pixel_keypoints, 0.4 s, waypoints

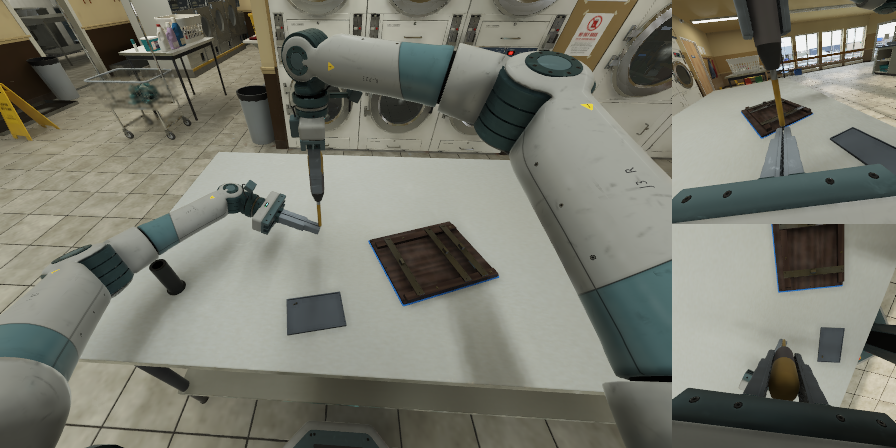R -47 -100 598, 0 72 70, 5 70 -71, 35. L -58 12 712, 94 33 1, -23 68 -70, 2. Base. Camera 617, 0 -72 -70

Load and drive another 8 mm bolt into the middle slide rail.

R477367501480430495480446506 L440484500477512492481499507 B500500500
